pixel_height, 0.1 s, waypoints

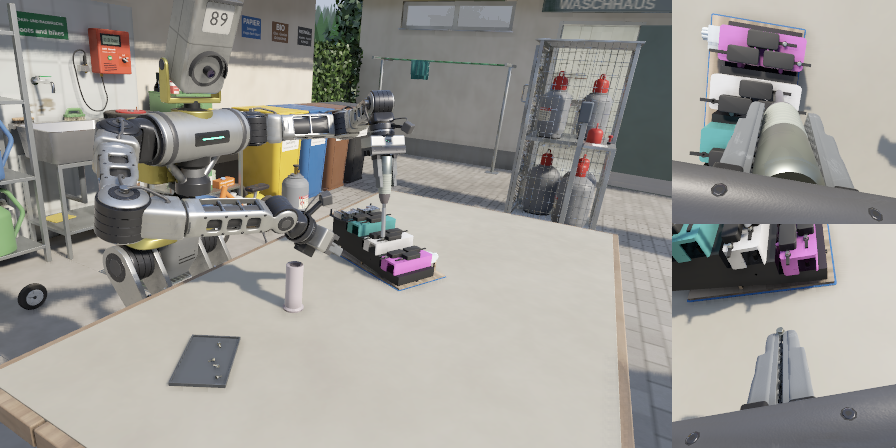R 26 405 1003, 58 57 58, 70 1 -71, 2. L 151 276 1180, 15 96 -24, -86 0 -52, 34. Base. Camera 526, 2 32 95, 100 -7 0

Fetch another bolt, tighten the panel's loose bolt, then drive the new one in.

R335249121500500500499 L385181252501500500490 B500500500
